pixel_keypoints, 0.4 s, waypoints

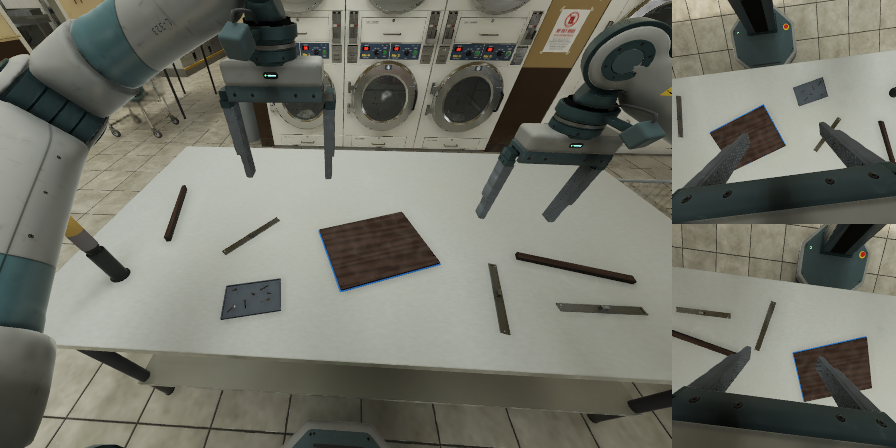R 356 -23 485, 0 72 69, -100 -5 6, 120. L -83 -97 436, 0 72 70, -100 -2 2, 128. Base. Camera 599, 0 -72 -70

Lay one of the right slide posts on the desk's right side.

R740430614737516557672484632 L416388677392483603465457688
